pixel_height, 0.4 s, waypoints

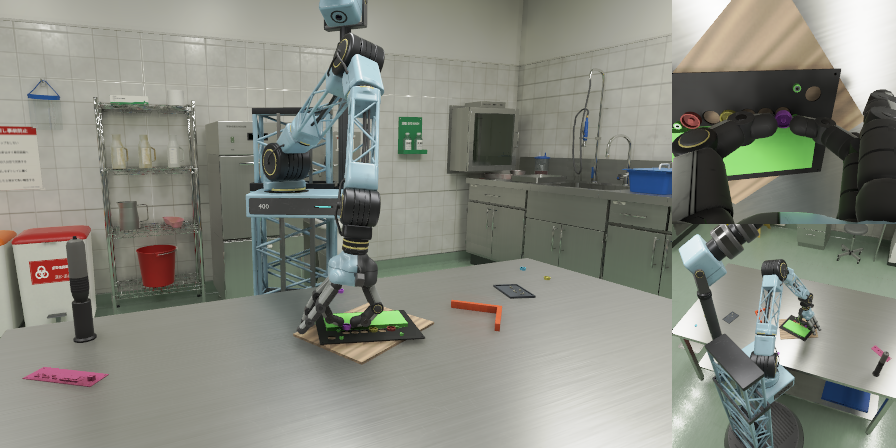R 23 413 987, -11 99 -1, -99 -11 -7, 12, tips 0 -19 158, 30 103 173, 0 16 160, -30 95 176. Base. Camera 444, 0 17 98, 100 0 0

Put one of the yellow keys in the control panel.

R345327022500500500488t500503498i500505497m500495498r500500500 B500500500
